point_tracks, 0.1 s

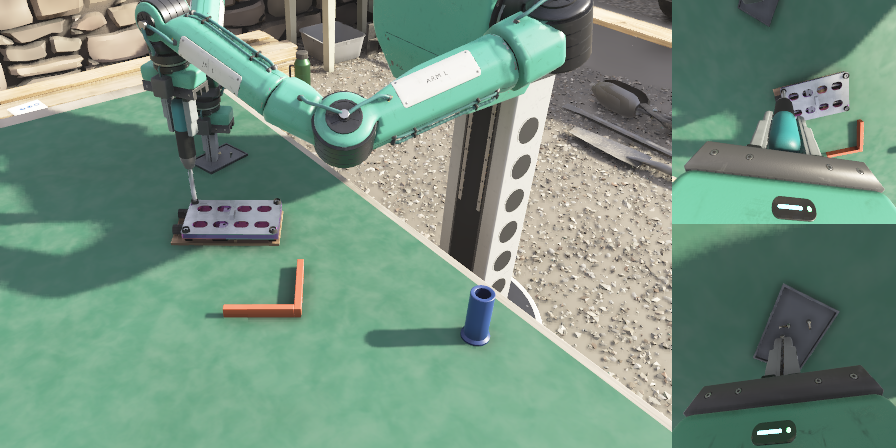R -291 -160 1481, 0 80 60, 99 7 -9, 2. L -290 -185 1194, 1 80 60, 91 25 -34, 34. Base. Camera 1527, 0 -80 -59
0: (205.0, 107.9, 1.409)
1: (206.5, 154.3, 1.482)
2: (215.6, 154.8, 1.480)
10: (171.1, 65.1, 1.122)
11: (193.5, 128.1, 1.185)
12: (170.1, 122.6, 1.203)
base: (0.000, 0.000, 0.000)

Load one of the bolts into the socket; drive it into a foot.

0: (204.8, 108.0, 1.409)
1: (206.7, 154.4, 1.482)
2: (215.1, 154.9, 1.480)
10: (171.4, 67.8, 1.125)
11: (191.3, 130.1, 1.189)
12: (172.2, 125.6, 1.204)
